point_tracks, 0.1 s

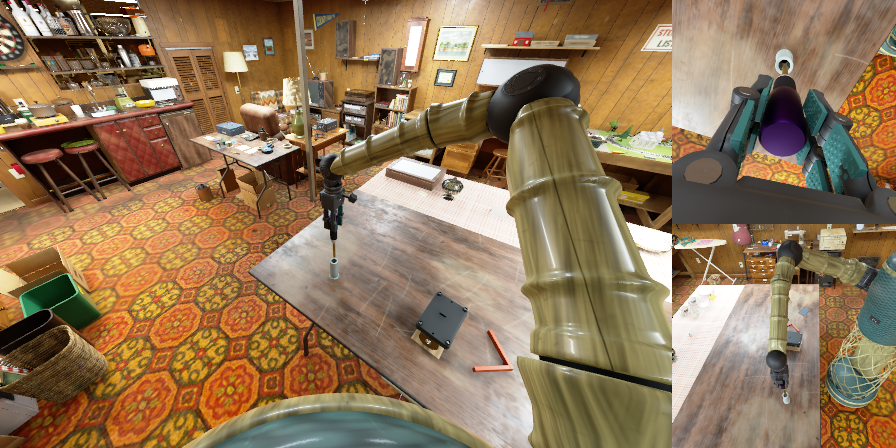R -10 -4 868, 0 77 64, -51 55 -67, 33. Camera 1633, 0 -77 -63
0: (332.2, 195.6, 0.792)
1: (335.8, 218.3, 0.886)
2: (328.8, 225.7, 0.851)

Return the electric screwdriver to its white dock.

0: (332.4, 195.8, 0.792)
1: (333.9, 220.7, 0.875)
2: (331.2, 223.6, 0.861)
